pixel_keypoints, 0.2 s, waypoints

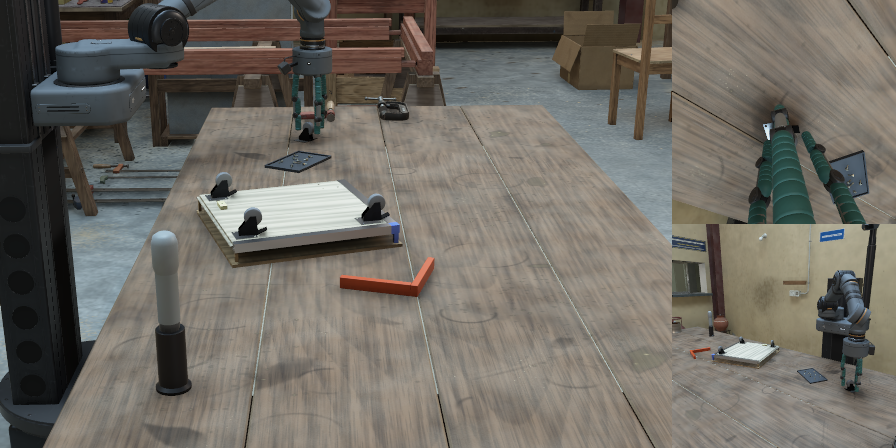R -61 -253 2584, -1 94 33, 99 6 -14, 57. Base. Camera 649, -1 -94 -33

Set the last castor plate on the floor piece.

R476283500466351499485353501 B500500500
